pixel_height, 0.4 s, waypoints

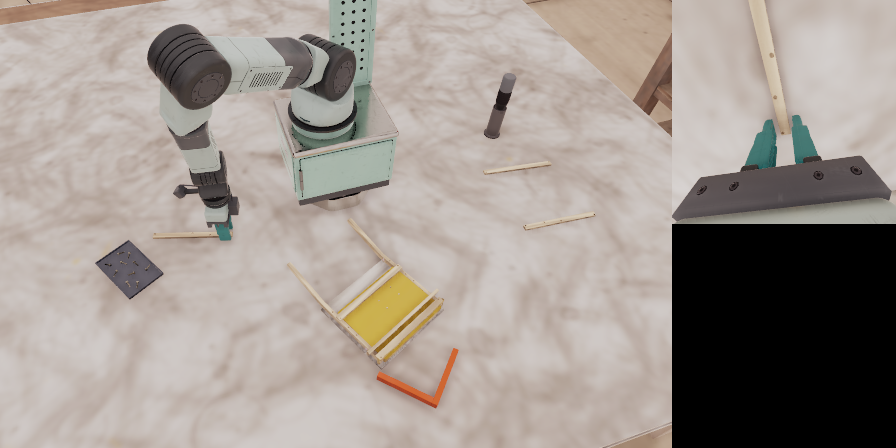R -278 991 766, 0 100 0, -2 0 100, 25. Camera 1010, 0 78 62, 100 0 0

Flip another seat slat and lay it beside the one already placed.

R225232012500500500500
